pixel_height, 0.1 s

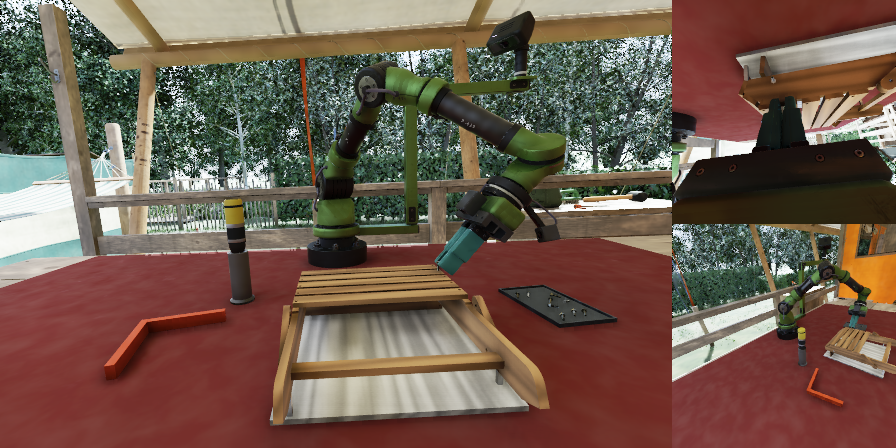R 174 151 487, -65 76 -1, 2 0 -100, 6. Camera 243, -1 16 99, 100 5 0

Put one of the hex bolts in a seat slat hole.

R446263090500500500494
